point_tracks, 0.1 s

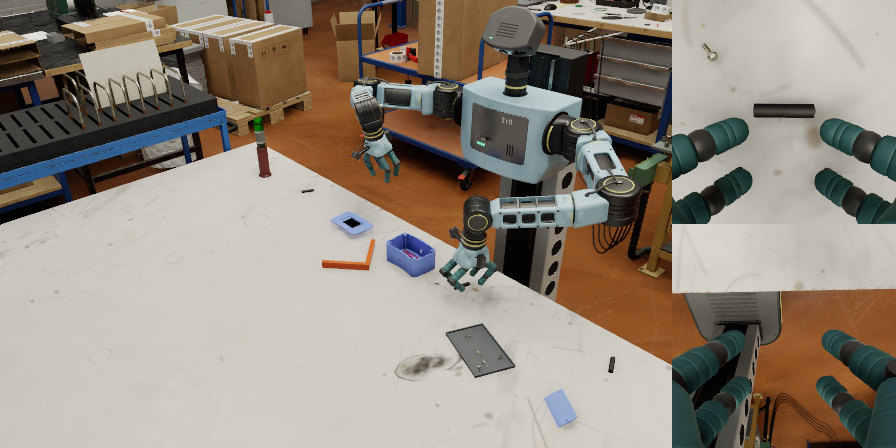R 149 -160 1803, 26 74 62, -59 -38 71, 50, tips 19 -33 131, 19 33 131, -19 32 131, -19 -33 131. L 333 154 1484, 2 80 59, 92 -25 31, 40, tips 19 28 112, 19 -28 112, -19 -28 112, -19 28 112. Base. Camera 929, -6 -86 -51
0: (374.5, 139.0, 1.730)
1: (390.6, 174.8, 1.779)
2: (375.9, 167.7, 1.828)
3: (0.019, -0.033, 0.131)
4: (0.019, 0.033, 0.131)
5: (-0.019, 0.032, 0.131)
6: (-0.019, -0.033, 0.131)
10: (471.3, 246.9, 1.412)
11: (475.6, 280.3, 1.493)
12: (455.7, 286.9, 1.475)
13: (0.019, 0.028, 0.112)
14: (0.019, -0.028, 0.112)
15: (-0.019, -0.028, 0.112)
16: (-0.019, 0.028, 0.112)
base: (0.000, 0.000, 0.000)

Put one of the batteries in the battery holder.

0: (374.6, 139.0, 1.729)
1: (390.7, 174.8, 1.778)
2: (376.0, 167.7, 1.828)
10: (470.4, 251.5, 1.424)
11: (475.5, 285.1, 1.503)
12: (455.5, 291.7, 1.485)
16: (-0.019, 0.027, 0.112)
